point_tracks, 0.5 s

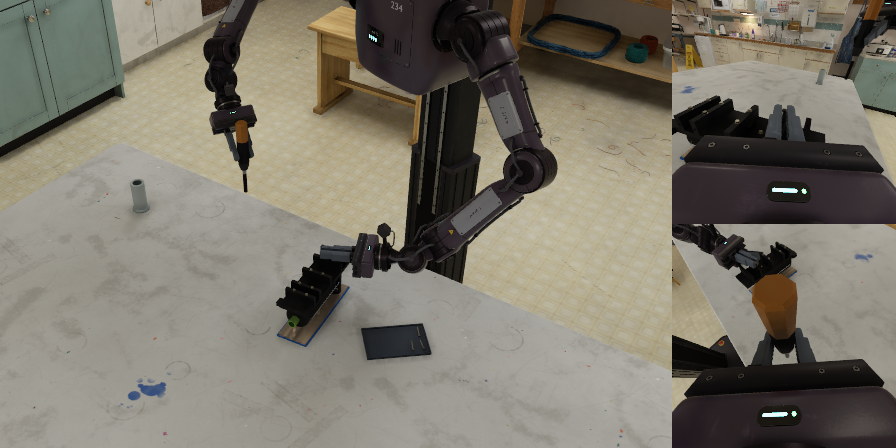R -237 -178 2024, 30 94 -16, -92 23 -33, 28. L -25 68 1889, -98 -7 19, 19 -61 77, 6. Base. Camera 1332, 1 -79 -61
0: (229.4, 110.2, 2.043)
1: (251.3, 151.4, 2.031)
2: (233.4, 155.3, 2.016)
10: (374.5, 255.3, 1.867)
11: (325.8, 248.0, 1.900)
12: (323.6, 254.9, 1.879)
base: (0.000, 0.000, 0.000)

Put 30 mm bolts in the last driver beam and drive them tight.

0: (229.3, 110.0, 2.043)
1: (246.2, 152.3, 2.027)
2: (238.5, 153.9, 2.020)
10: (374.4, 255.8, 1.868)
11: (326.4, 246.6, 1.907)
12: (323.0, 257.5, 1.875)
